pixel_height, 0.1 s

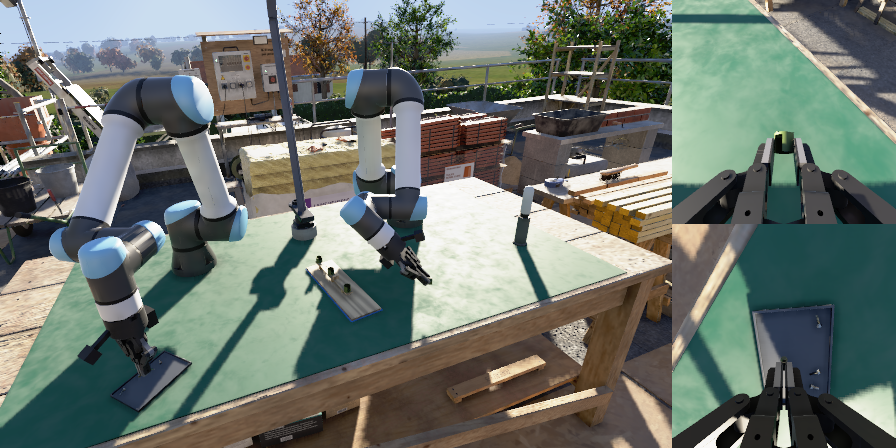R -453 606 609, 0 100 1, -85 0 52, 2. L 215 604 909, 69 71 -16, -22 -1 -97, 19. Camera 676, -2 43 90, 100 5 0

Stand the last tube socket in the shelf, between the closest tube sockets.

R142364070500500500498 L420274072502501501481
